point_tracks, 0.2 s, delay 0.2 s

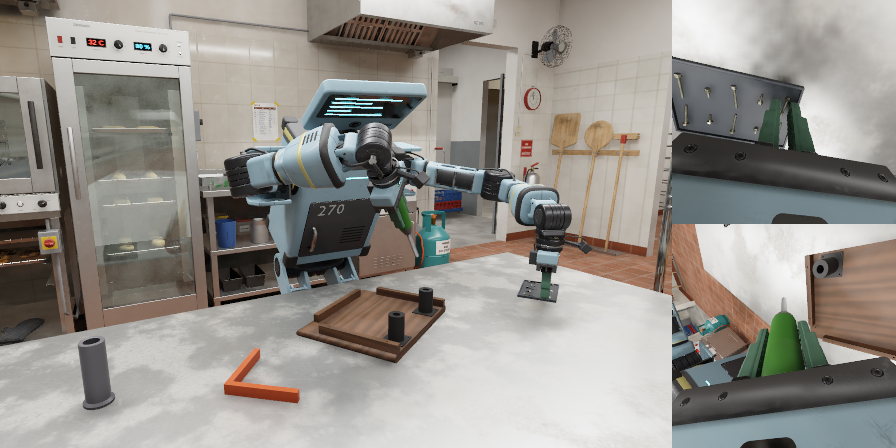R 150 -18 967, 36 65 67, -33 76 -56, 34. L 565 186 1138, 1 98 19, -50 16 -85, 11. Base. Camera 421, -1 -98 -19
0: (385.8, 177.7, 0.886)
1: (403.2, 206.7, 0.982)
2: (397.5, 224.2, 0.952)
10: (548.1, 248.5, 1.116)
11: (543.7, 293.4, 1.125)
12: (544.6, 290.0, 1.151)
base: (0.000, 0.000, 0.000)

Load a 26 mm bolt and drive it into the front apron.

0: (385.8, 177.5, 0.886)
1: (402.8, 208.0, 0.979)
2: (398.1, 222.3, 0.954)
10: (548.0, 249.3, 1.120)
11: (543.6, 294.0, 1.130)
12: (544.5, 290.5, 1.156)
